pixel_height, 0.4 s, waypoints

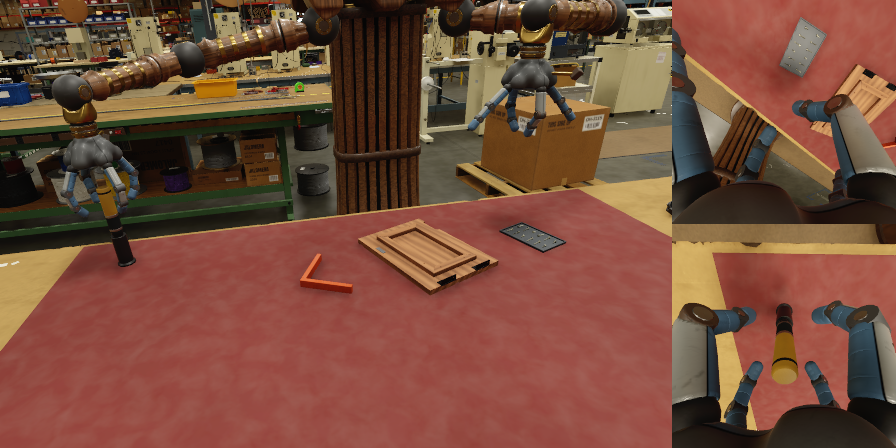R -632 404 1009, 0 100 0, 82 0 -58, 109, tips 0 -65 179, 64 0 179, 0 64 179, -64 0 179. L 498 293 1132, 0 100 0, 18 0 -98, 40, tips 0 30 179, 146 0 158, 0 -30 179, -146 0 157. Base. Camera 589, -2 44 90, 100 5 0

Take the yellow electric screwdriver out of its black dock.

R110208165500500500468t500517500i483500500m500482500r517500500 L521127296500500500501t500499500m500500500r499500499 B500500500
